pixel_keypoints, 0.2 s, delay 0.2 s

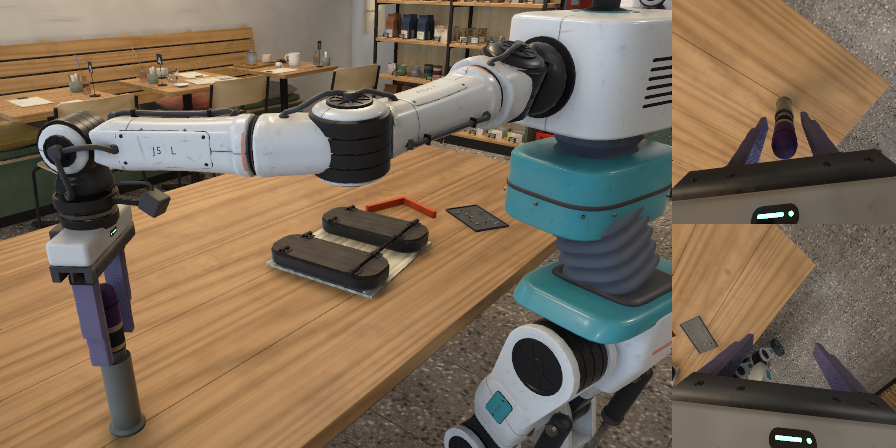R 732 -293 1377, 0 92 40, 98 8 -17, 112. L -287 147 715, -1 92 40, -3 40 -92, 61. Base. Camera 565, 0 -92 -40

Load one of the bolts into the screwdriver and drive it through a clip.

R802248500 L262545500275676540280663462 B500500500
